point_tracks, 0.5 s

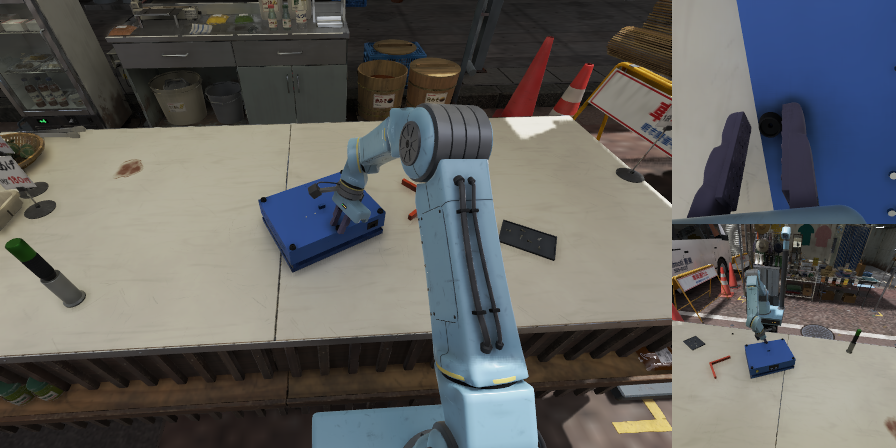R -1 -4 839, -35 80 49, -55 -60 58, 24. Base. Camera 703, 0 -70 -72
0: (351.7, 181.7, 0.780)
1: (339.3, 226.5, 0.826)
2: (330.0, 216.5, 0.852)
base: (0.000, 0.000, 0.000)

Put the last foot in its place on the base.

0: (352.2, 180.1, 0.777)
1: (340.2, 225.6, 0.822)
2: (330.0, 214.6, 0.850)
